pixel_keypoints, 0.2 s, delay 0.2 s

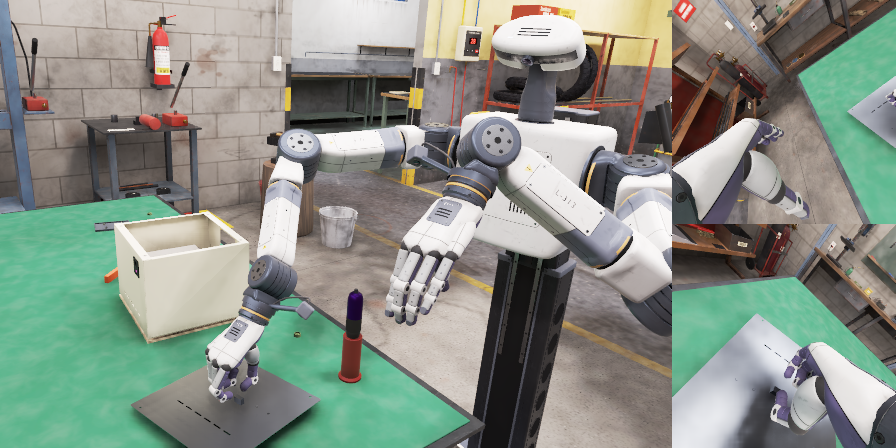R -181 311 971, -5 96 28, -63 19 -75, 10, tips 17 29 106, 18 65 108, 6 43 74, -10 40 66, -22 39 59. L 115 98 730, -5 94 32, 68 -21 71, 96, tips 15 12 123, 21 -106 124, 4 -106 125, -13 -107 122, -28 -104 102. Base. Camera 655, 5 -94 -32

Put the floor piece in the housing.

R400676508408757510393771506t500500500i500499500m500500500r500500500l500500500 L592481501 B500500500
